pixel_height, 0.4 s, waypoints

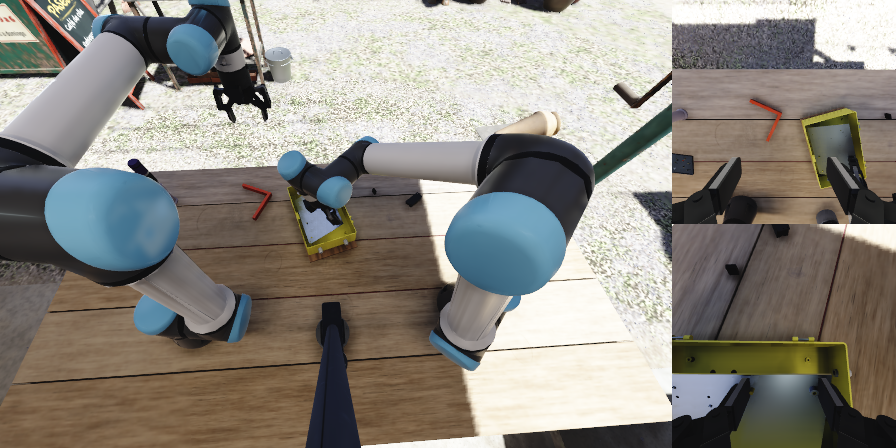R -8 733 466, 37 93 8, 34 -5 -94, 70. L -258 491 647, 0 100 -1, 100 0 6, 85. Camera 847, 0 87 50, 100 0 0

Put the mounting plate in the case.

R338216081495502530490 L248116356500500500500
